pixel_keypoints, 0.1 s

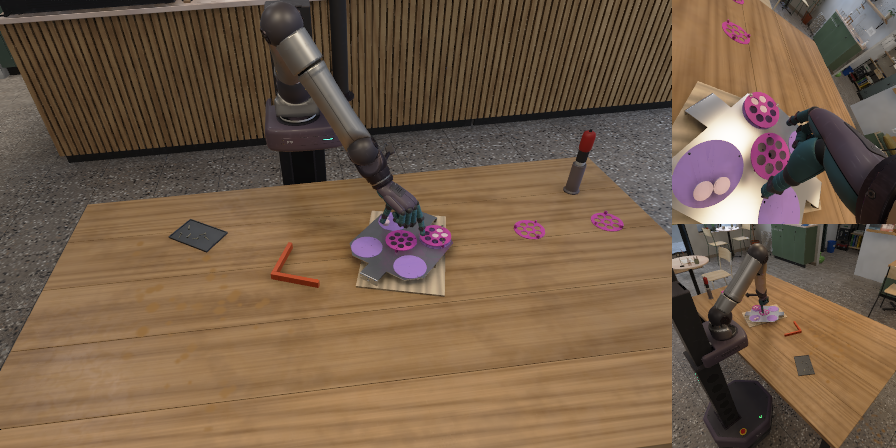R 180 5 1258, 3 81 59, 85 28 -44, 72, tips 15 -12 123, 16 105 124, 6 44 74, -10 40 66, -21 39 60. Base. Camera 877, -4 -78 -62

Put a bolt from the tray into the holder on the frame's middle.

R566445500549494500580509501t500501500i500500500m500500501r500500500l500500500
